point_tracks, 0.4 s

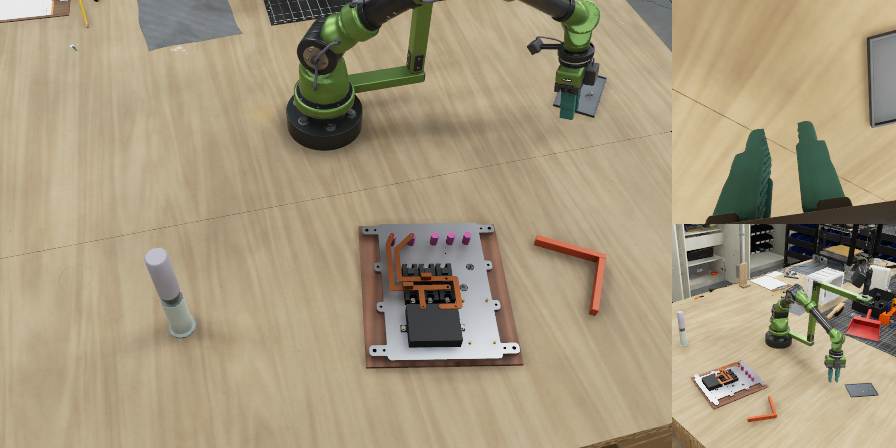R 502 -248 1396, 17 67 72, 49 -69 53, 23. Camera 1033, 0 -61 -79
0: (573.8, 60.2, 1.310)
1: (565.4, 113.8, 1.384)
2: (571.2, 101.9, 1.407)

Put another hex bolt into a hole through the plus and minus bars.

0: (593.1, 43.6, 1.359)
1: (591.1, 93.6, 1.437)
2: (587.5, 80.8, 1.463)
